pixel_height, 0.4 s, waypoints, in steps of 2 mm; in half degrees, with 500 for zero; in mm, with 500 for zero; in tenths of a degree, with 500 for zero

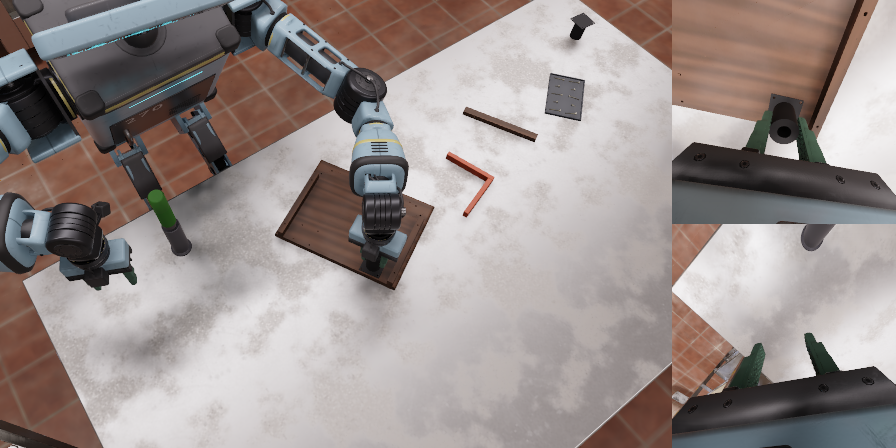R -419 1021 436, 0 100 1, 98 0 18, 56. L 94 1145 546, 0 100 1, 90 0 -44, 33. Base. Camera 1961, 1 88 48, 100 -1 0

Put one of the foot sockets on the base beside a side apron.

R114280470 L373258407499500500513
